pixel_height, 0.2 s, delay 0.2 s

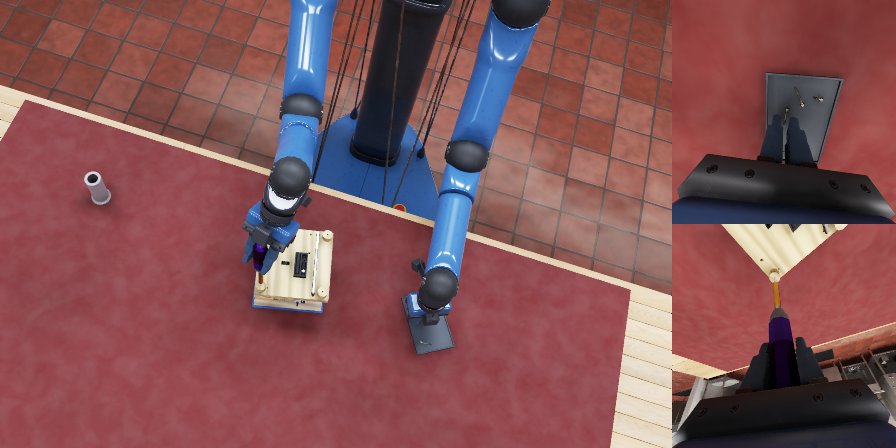R -40 1344 507, -26 86 -43, 85 -1 -53, 34. L 350 1631 483, 1 100 -3, 99 -1 12, 11. Base. Camera 1660, 8 91 40, 100 -9 0

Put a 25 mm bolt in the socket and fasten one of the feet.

R257261312500500500490 L420316030 B500500500
